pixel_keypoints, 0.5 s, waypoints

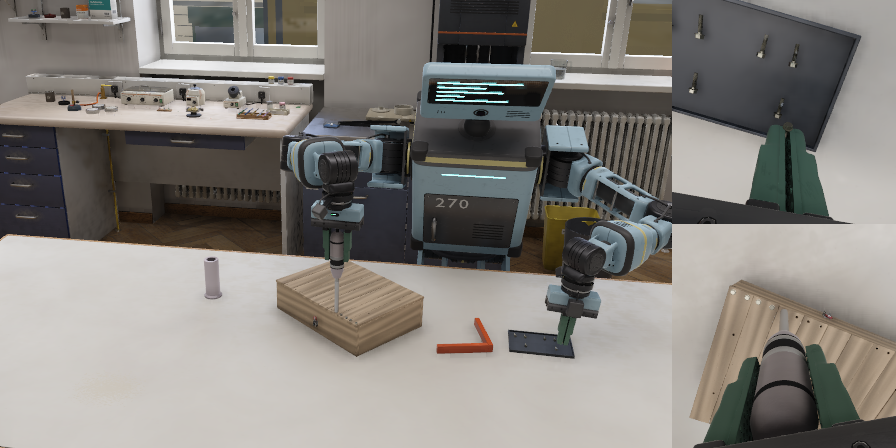R 3 71 1607, -1 93 36, -97 -10 23, 33. L 528 266 1640, -11 94 34, 98 16 -11, 2. Base. Camera 1643, 1 -93 -37

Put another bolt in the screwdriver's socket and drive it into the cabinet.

R501475501504549504496547499 L705590502679649508674647503 B500500500
